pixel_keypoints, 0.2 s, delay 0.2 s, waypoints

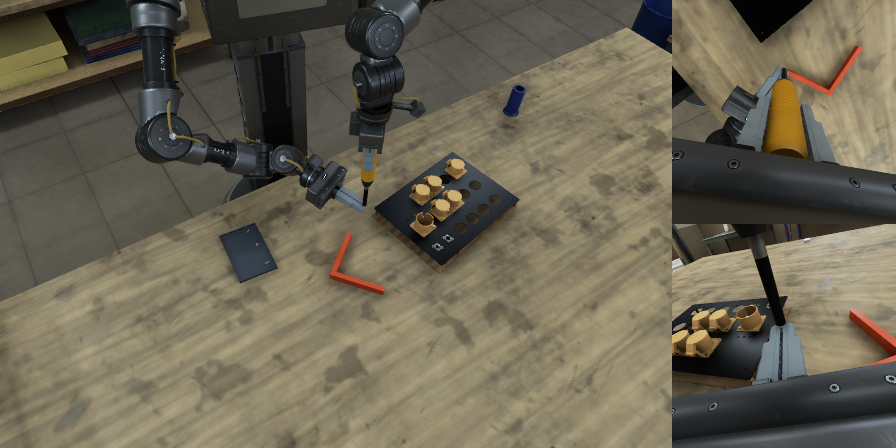R 58 -44 1213, 84 53 -14, -52 68 -52, 1. L 70 -137 1080, -3 60 80, -12 79 -60, 30. Base. Camera 1047, 3 -60 -80

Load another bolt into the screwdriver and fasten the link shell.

R481432501526464503519479497 L537337501532407509532397492 B500500500
